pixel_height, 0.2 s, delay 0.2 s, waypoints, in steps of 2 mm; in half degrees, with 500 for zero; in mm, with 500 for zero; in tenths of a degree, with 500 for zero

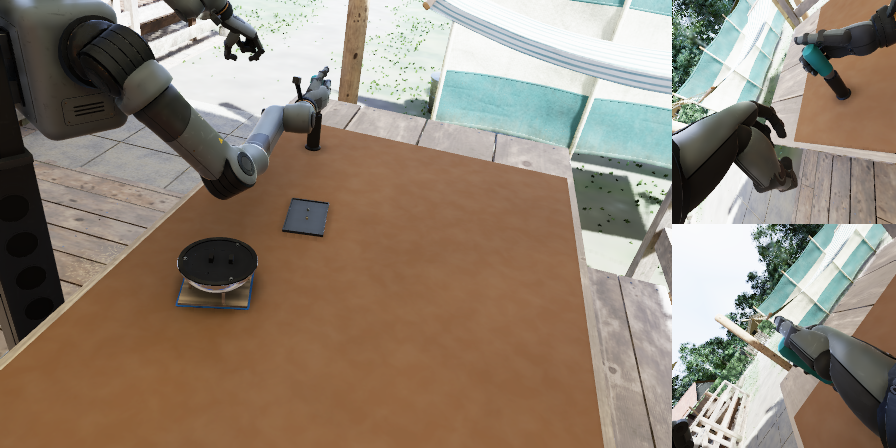R -37 534 1531, -48 0 88, 88 1 48, 0, tips 69 94 79, 27 75 102, 6 73 105, -15 70 101. L -221 494 1569, -7 99 16, -90 0 -43, 17, tips 17 -23 108, 26 -69 109, 6 -44 75, -13 -40 67. Base. Camera 1478, 6 55 83, 99 -10 0

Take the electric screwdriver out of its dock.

R304084471501500501500t497502500i500497498m500492494r500497499 L242059492501501499501t499500500i500500500m500500500r500500500 B500500500
